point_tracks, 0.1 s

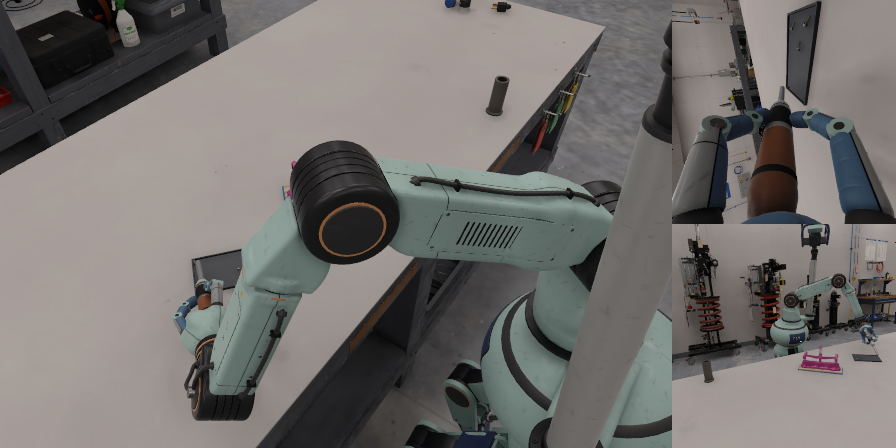R -239 138 917, -33 -38 86, -37 89 25, 22, tips 0 -25 146, 14 7 144, -15 7 144. Base. Camera 836, -1 -69 -73
0: (211.0, 337.3, 0.813)
1: (206.9, 289.0, 0.912)
2: (199.8, 308.8, 0.922)
3: (0.000, -0.025, 0.146)
4: (0.014, 0.007, 0.144)
5: (-0.015, 0.007, 0.144)
base: (0.000, 0.000, 0.000)

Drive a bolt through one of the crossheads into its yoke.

0: (230.9, 337.9, 0.829)
1: (214.5, 294.5, 0.923)
2: (213.5, 307.4, 0.933)
3: (-0.001, 0.007, 0.127)
4: (-0.005, -0.013, 0.127)
5: (0.008, -0.016, 0.123)
